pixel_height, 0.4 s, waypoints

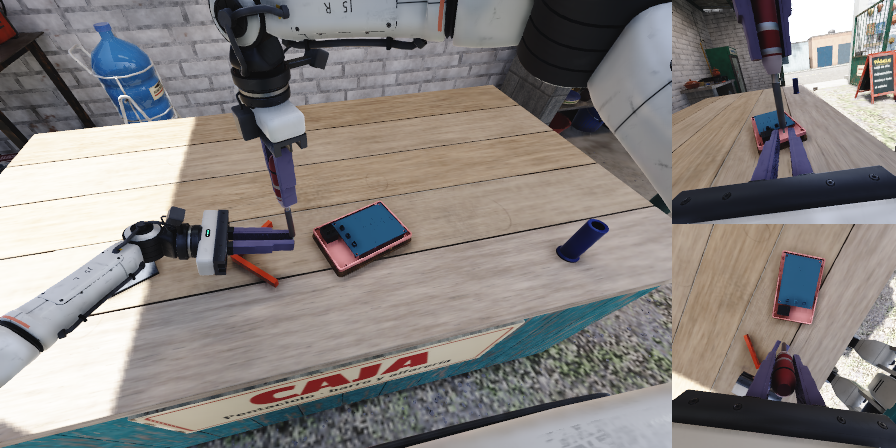R -90 336 363, 0 100 0, 52 0 -85, 30. L -101 472 361, 96 22 19, 19 0 -98, 16. Base. Camera 560, 0 76 65, 100 0 0

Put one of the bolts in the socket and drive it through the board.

R283191224500500500470 L286239088 B500500500
